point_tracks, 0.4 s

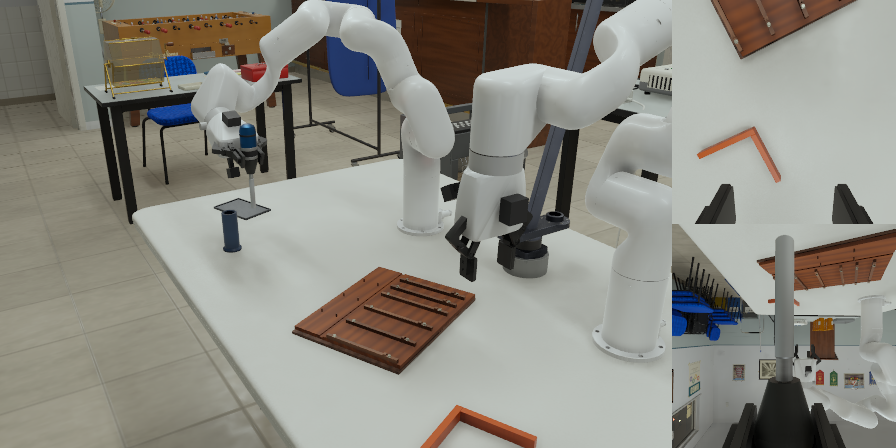R -197 -154 1460, 50 55 -67, 86 -22 47, 37. L 231 56 984, 2 91 41, 88 -21 43, 66. Camera 688, -3 -92 -39
0: (226.8, 130.7, 1.540)
1: (235.8, 156.9, 1.447)
2: (259.1, 152.7, 1.473)
10: (492.6, 185.9, 0.936)
11: (508.0, 253.1, 1.003)
12: (464.1, 266.6, 0.966)

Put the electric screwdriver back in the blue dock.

0: (209.5, 127.0, 1.611)
1: (224.0, 150.4, 1.525)
2: (231.9, 149.0, 1.534)
10: (492.0, 185.5, 0.936)
11: (507.7, 252.8, 1.003)
12: (463.7, 266.3, 0.966)
